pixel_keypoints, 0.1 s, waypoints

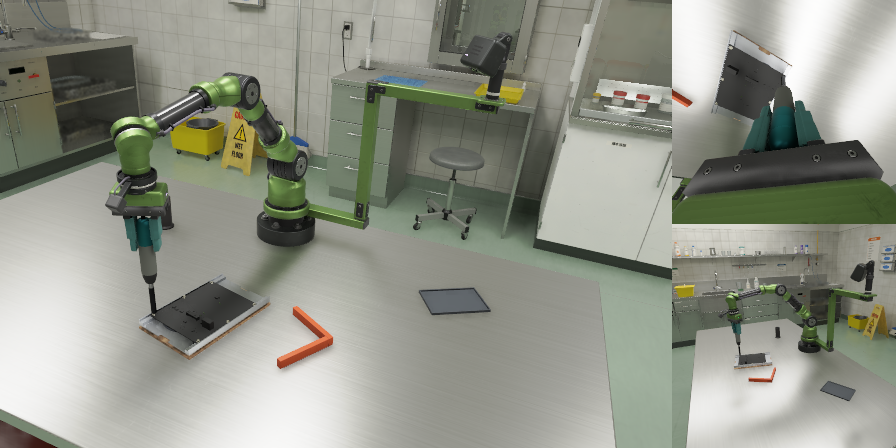R -374 37 1010, -7 87 49, -99 -2 -11, 31. Camera 703, 7 -89 -44

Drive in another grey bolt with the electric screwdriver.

R303444499316526498305525501
